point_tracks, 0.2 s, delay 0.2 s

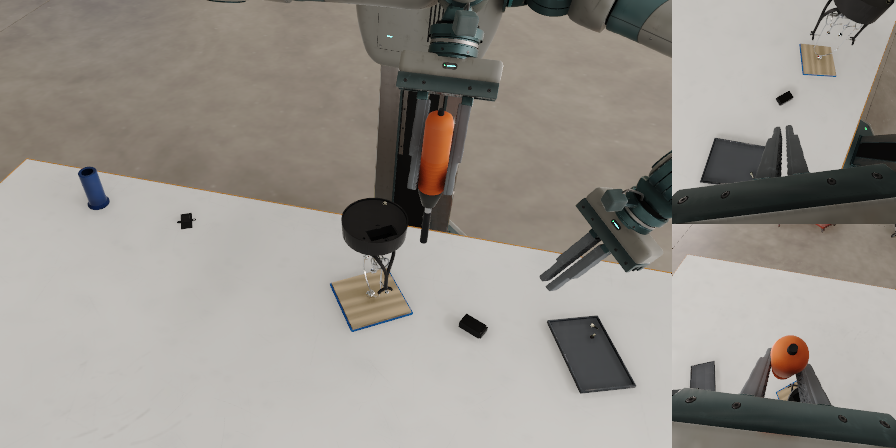R 128 -55 786, -14 98 16, -97 -17 19, 36. L 364 93 980, -48 61 63, -39 -79 47, 8. Base. Camera 1626, -1 -73 -68
0: (445.2, 91.8, 0.767)
1: (451.0, 185.3, 0.781)
2: (409.2, 178.8, 0.791)
10: (606.7, 235.9, 0.905)
11: (546.8, 271.7, 0.987)
12: (556.2, 285.6, 0.973)
base: (0.000, 0.000, 0.000)

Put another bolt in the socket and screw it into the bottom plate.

0: (445.3, 91.2, 0.767)
1: (447.4, 184.2, 0.781)
2: (413.0, 178.8, 0.790)
10: (624.0, 264.5, 0.921)
11: (588.8, 305.8, 1.012)
12: (606.0, 317.7, 0.994)
